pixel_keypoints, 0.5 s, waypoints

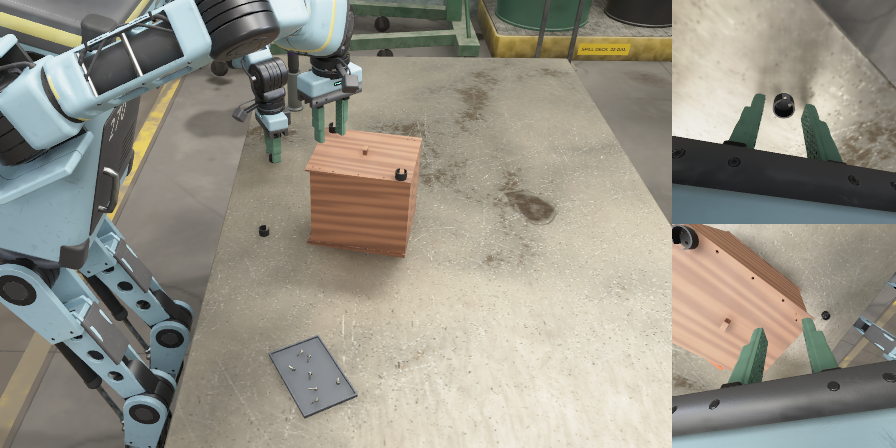R -11 -172 1248, 0 80 60, -80 36 -48, 38. L -155 -176 1658, 0 79 61, -40 -56 73, 40. Base. Camera 881, 0 -80 -60

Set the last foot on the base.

R493271500505354500481368500 L434330501436392493438398510
